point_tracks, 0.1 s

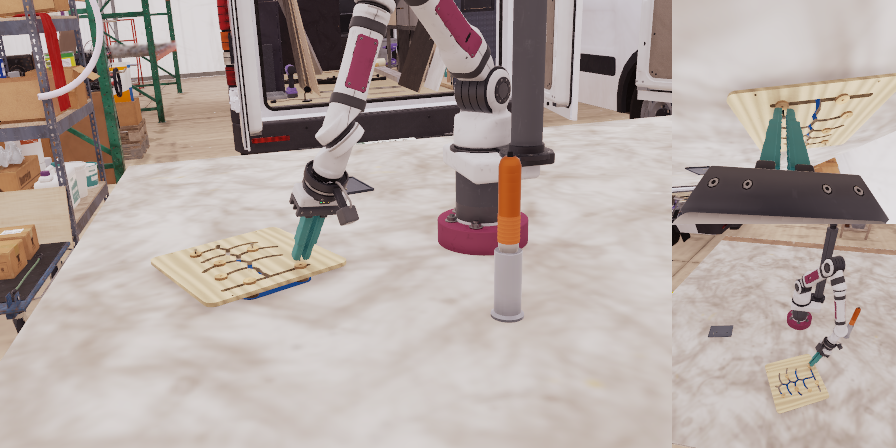R -58 48 1126, -26 74 61, -89 6 -45, 6. Camera 443, -6 -95 -31
0: (318.1, 196.8, 1.052)
1: (307.7, 250.4, 1.132)
2: (293.7, 251.6, 1.120)

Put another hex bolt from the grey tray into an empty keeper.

0: (318.4, 199.0, 1.053)
1: (307.2, 252.5, 1.132)
2: (294.6, 253.6, 1.122)
